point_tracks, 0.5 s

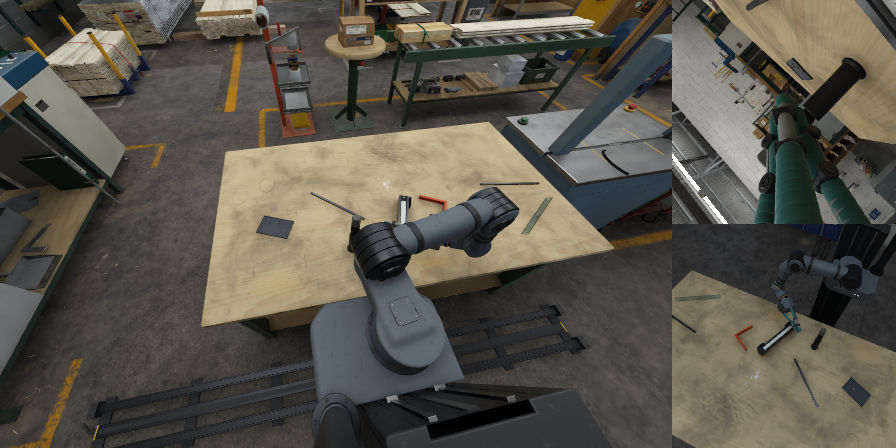R 200 5 876, -86 -20 48, 26 63 73, 9. Base. Camera 860, 0 -56 -83
0: (417.9, 230.9, 0.818)
1: (385.8, 222.0, 0.865)
2: (386.5, 226.6, 0.886)
base: (0.000, 0.000, 0.000)

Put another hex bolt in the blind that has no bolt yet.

0: (439.9, 247.9, 0.804)
1: (406.0, 238.3, 0.850)
2: (406.2, 242.6, 0.871)
